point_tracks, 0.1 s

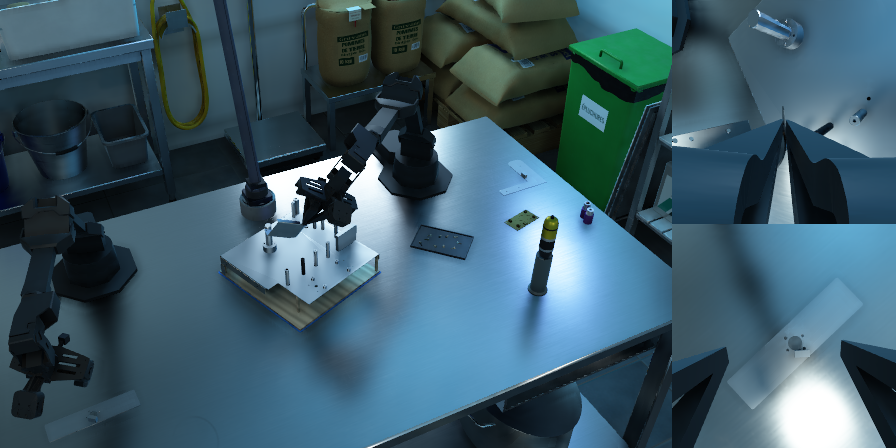R -526 307 1514, 9 50 86, 98 11 -17, 66. L -70 -6 1772, -54 65 54, 83 29 48, 1. Camera 1308, -1 -78 -63
0: (44.7, 356.9, 1.410)
1: (50.3, 374.6, 1.521)
2: (90.2, 380.9, 1.506)
10: (332.7, 185.6, 1.707)
11: (309.0, 221.7, 1.777)
12: (301.1, 219.0, 1.767)

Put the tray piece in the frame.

0: (44.6, 357.0, 1.410)
1: (50.4, 374.6, 1.521)
2: (90.1, 380.9, 1.506)
10: (323.7, 175.2, 1.721)
11: (305.6, 212.5, 1.796)
12: (297.9, 209.3, 1.791)
